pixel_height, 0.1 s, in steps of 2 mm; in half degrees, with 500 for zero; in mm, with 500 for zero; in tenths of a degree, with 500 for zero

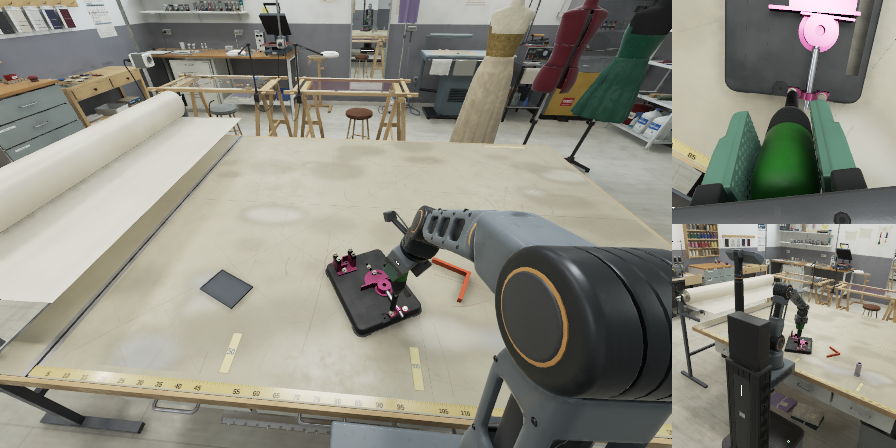R 153 517 441, -19 95 26, 79 -1 62, 36. Base. Camera 1502, 0 64 76, 100 0 0

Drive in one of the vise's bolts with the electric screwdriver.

R395271487500500500491 B500500500
